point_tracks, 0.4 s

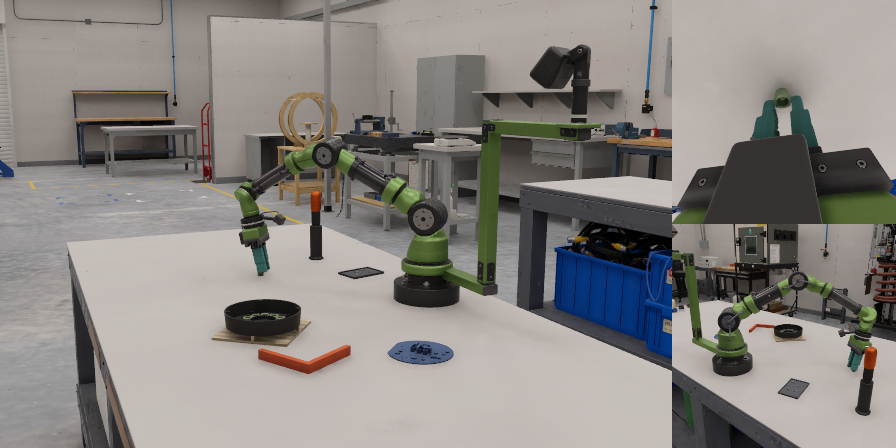R -213 126 2094, 20 97 13, 18 -17 97, 19. Camera 513, 0 -98 -17
0: (253.3, 226.4, 2.078)
1: (260.4, 267.7, 2.076)
2: (264.1, 264.7, 2.113)

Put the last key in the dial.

0: (252.3, 219.1, 2.045)
1: (259.7, 260.8, 2.045)
2: (262.9, 258.5, 2.075)
